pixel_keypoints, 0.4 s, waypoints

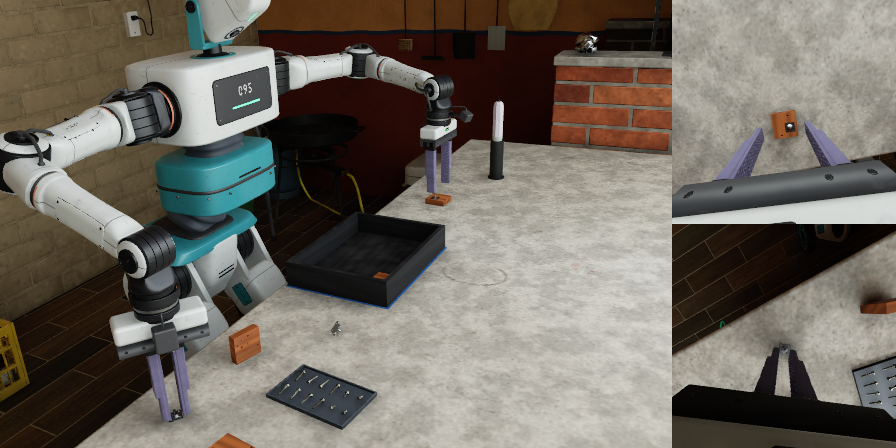R -244 277 992, 6 93 37, 91 -20 37, 18. L 279 -111 1783, 6 92 38, -56 35 -76, 76. Base. Camera 637, -5 -93 -38

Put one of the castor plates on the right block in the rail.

R327672501333776504345770497 B500500500
